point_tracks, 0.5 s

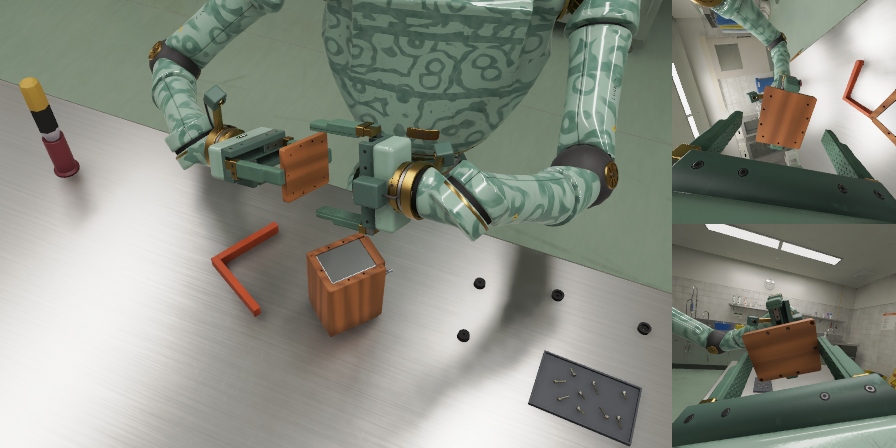R -48 -79 896, 80 22 -57, -60 35 -71, 89. L -15 -70 873, -80 -21 56, 5 91 41, 110. Base. Camera 933, 0 -63 -78
0: (236.0, 150.1, 0.964)
1: (324.1, 152.9, 0.935)
2: (272.2, 176.3, 0.857)
10: (401.5, 185.9, 0.805)
11: (326.2, 214.8, 0.899)
12: (320.4, 121.3, 0.846)
base: (0.000, 0.000, 0.000)

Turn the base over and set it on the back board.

0: (236.0, 150.1, 0.964)
1: (321.9, 153.9, 0.931)
2: (274.7, 175.1, 0.861)
10: (386.2, 184.6, 0.820)
11: (311.9, 211.8, 0.913)
12: (307.7, 119.6, 0.859)
